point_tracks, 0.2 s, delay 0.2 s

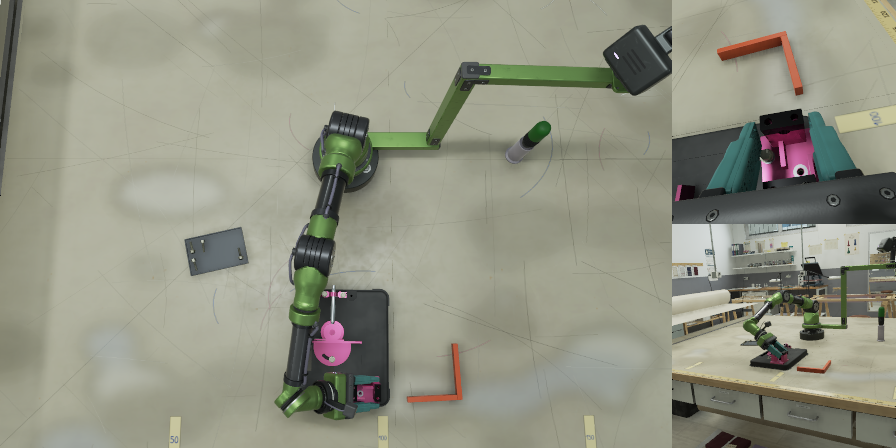R 83 389 1243, 80 12 59, -2 99 -17, 47. Camera 1364, 1 -18 -98
0: (329.0, 395.1, 1.172)
1: (370.9, 376.3, 1.249)
2: (370.7, 406.5, 1.237)

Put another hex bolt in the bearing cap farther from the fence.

0: (325.3, 395.3, 1.157)
1: (367.3, 376.0, 1.236)
2: (367.4, 406.7, 1.224)
